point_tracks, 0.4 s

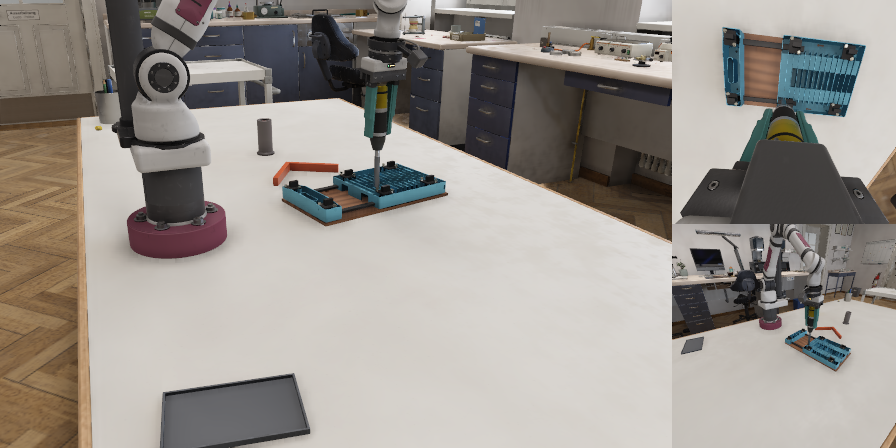R 82 -185 1152, -6 89 45, 82 -21 53, 33. Camera 1186, 0 -93 -38
0: (382.9, 66.4, 1.098)
1: (366.1, 130.2, 1.138)
2: (387.5, 126.6, 1.167)

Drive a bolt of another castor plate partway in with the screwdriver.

0: (384.0, 68.7, 1.100)
1: (373.7, 131.1, 1.149)
2: (382.0, 129.7, 1.160)
